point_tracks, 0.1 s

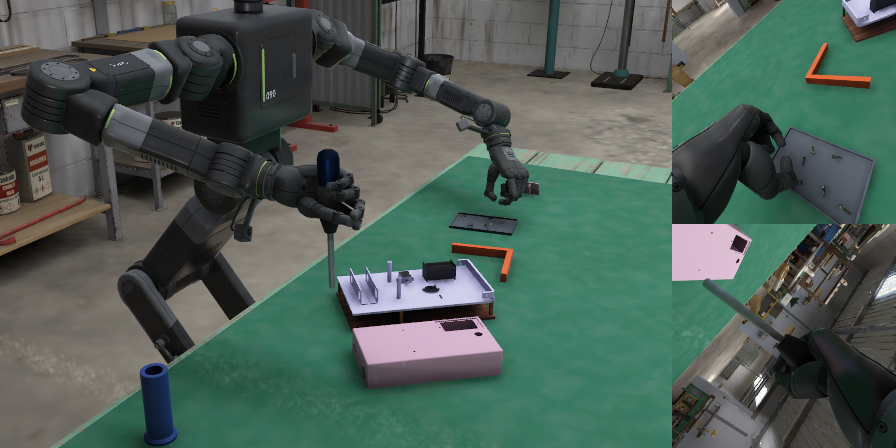R 19 -6 1210, 51 39 -77, 85 -9 52, 0, tips 16 47 122, 23 58 124, 5 52 124, -10 37 75, -22 36 73. L 383 -45 1919, -17 95 26, -51 -31 80, 6, tips 17 -30 106, 18 -58 107, 7 -43 73, -10 -40 65, -22 -39 59. Base. Camera 719, -1 -93 -37
0: (308.2, 190.4, 1.302)
1: (341.9, 219.6, 1.205)
2: (353.2, 218.4, 1.216)
3: (0.016, 0.047, 0.122)
4: (0.023, 0.058, 0.124)
5: (0.005, 0.052, 0.124)
6: (-0.010, 0.037, 0.075)
7: (-0.022, 0.036, 0.073)
10: (508.6, 154.7, 1.888)
11: (493.4, 202.5, 1.930)
12: (500.9, 205.7, 1.909)
13: (0.017, -0.030, 0.106)
14: (0.018, -0.058, 0.107)
15: (0.007, -0.043, 0.073)
16: (-0.010, -0.040, 0.065)
17: (-0.022, -0.039, 0.059)
base: (0.000, 0.000, 0.000)

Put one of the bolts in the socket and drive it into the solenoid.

0: (308.1, 189.8, 1.302)
1: (341.7, 219.5, 1.205)
2: (353.2, 218.3, 1.216)
3: (0.016, 0.052, 0.121)
4: (0.023, 0.057, 0.124)
5: (0.005, 0.049, 0.123)
6: (-0.010, 0.041, 0.066)
7: (-0.021, 0.039, 0.060)
10: (508.6, 154.7, 1.888)
11: (494.2, 202.8, 1.928)
12: (500.0, 205.3, 1.911)
13: (0.017, -0.035, 0.103)
14: (0.019, -0.052, 0.103)
15: (0.007, -0.043, 0.070)
16: (-0.010, -0.040, 0.062)
17: (-0.021, -0.039, 0.056)
